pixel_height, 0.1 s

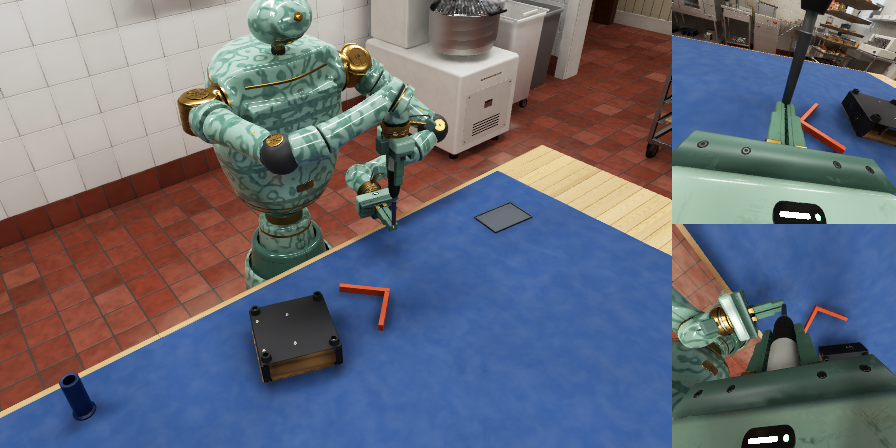R 111 724 1192, 0 100 -1, 37 -1 -93, 30. L 107 879 1201, 37 16 -92, -93 0 -37, 2. Base. Camera 1008, -3 59 81, 100 5 0

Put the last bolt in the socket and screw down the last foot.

R394176283501500500470 L391224129499500500499
